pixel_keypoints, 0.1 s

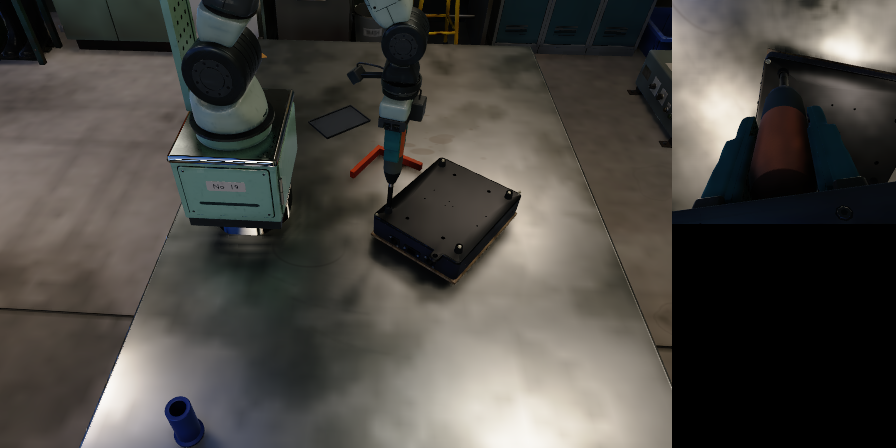R 113 -146 991, 0 70 71, 33 -67 66, 37. Camera 831, -1 -71 -71

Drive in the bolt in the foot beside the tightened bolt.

R563305502555392514559383489
